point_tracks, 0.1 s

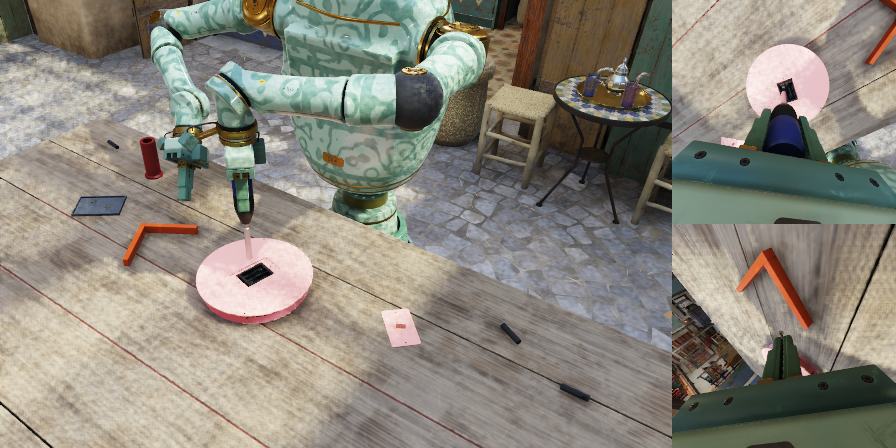R -344 -65 1334, -2 99 -13, 36 13 92, 2. L -170 -48 1074, -2 81 59, -16 -58 80, 37. Base. Camera 836, 1 -80 -60
0: (186.7, 143.1, 1.350)
1: (180.9, 193.6, 1.324)
2: (186.6, 195.3, 1.344)
10: (237.1, 138.4, 1.004)
11: (241.4, 188.7, 1.097)
12: (242.6, 205.6, 1.052)
base: (0.000, 0.000, 0.000)

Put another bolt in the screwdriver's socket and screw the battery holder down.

0: (194.5, 146.4, 1.353)
1: (189.2, 195.4, 1.316)
2: (192.1, 197.8, 1.336)
10: (237.2, 138.0, 1.003)
11: (241.4, 189.7, 1.092)
12: (242.5, 203.8, 1.055)
